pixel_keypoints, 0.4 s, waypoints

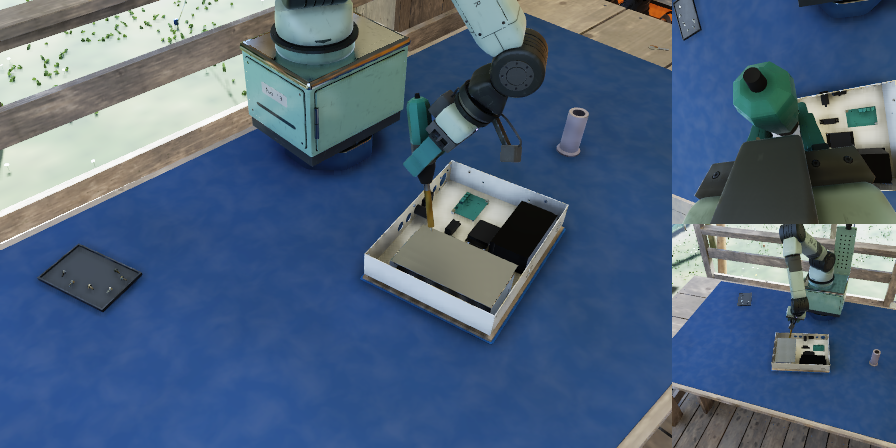R 135 -101 1043, -50 52 69, 56 -41 72, 38. Camera 830, 0 -74 -68

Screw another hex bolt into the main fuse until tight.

R681327546617392543624371535
